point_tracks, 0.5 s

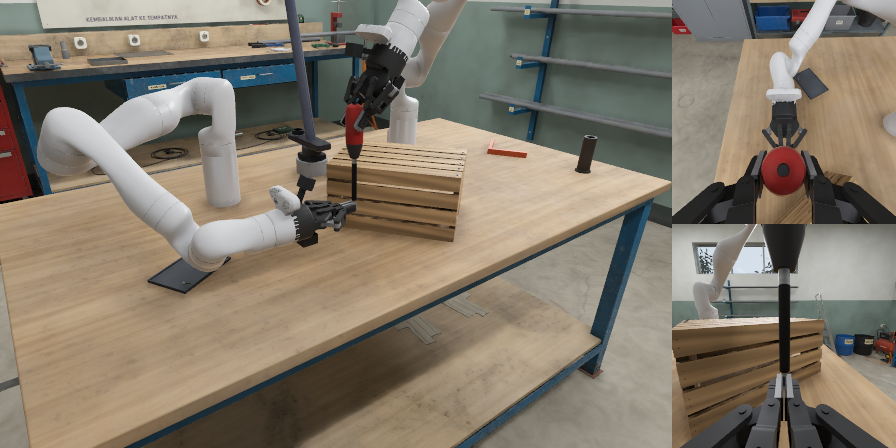R 21 -34 1042, 82 -25 52, 58 36 -73, 1. L 40 -215 968, -48 88 5, -57 -35 74, 37. Camera 534, 0 -90 -44
0: (297.0, 221.2, 0.979)
1: (341.7, 205.6, 1.050)
2: (347.6, 209.0, 1.034)
10: (384.2, 62.6, 0.963)
11: (346.8, 113.3, 0.989)
12: (363.9, 118.5, 0.947)

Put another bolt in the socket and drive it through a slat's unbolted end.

0: (297.0, 220.7, 0.979)
1: (341.9, 205.0, 1.048)
2: (347.4, 208.2, 1.034)
10: (384.2, 66.3, 0.967)
11: (348.6, 117.2, 0.991)
12: (362.6, 121.8, 0.956)
